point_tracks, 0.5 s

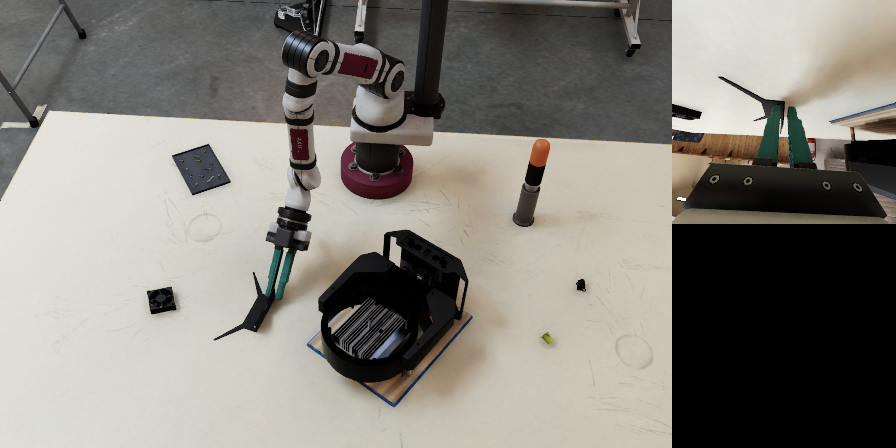R -124 139 1572, -25 97 7, 94 26 -24, 10. Camera 1267, 0 -68 -73
0: (288.2, 234.4, 1.563)
1: (267.0, 289.3, 1.576)
2: (280.6, 293.4, 1.568)

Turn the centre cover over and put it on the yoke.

0: (287.8, 234.1, 1.563)
1: (268.4, 289.5, 1.575)
2: (279.1, 292.7, 1.569)
